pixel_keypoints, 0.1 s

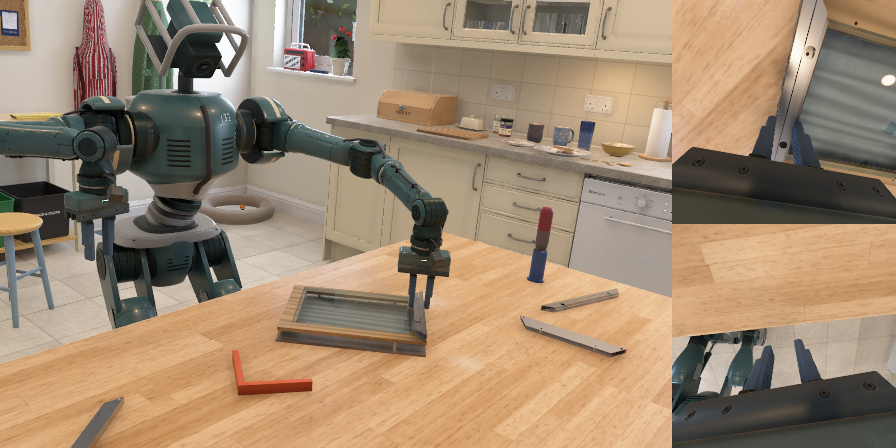R -458 53 1257, -7 96 27, -57 18 -80, 29. L 186 174 1455, -7 96 28, -99 -9 7, 23. Base. Camera 614, 7 -96 -28

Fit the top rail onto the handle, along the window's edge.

R262449500 L586539500576614499585615500
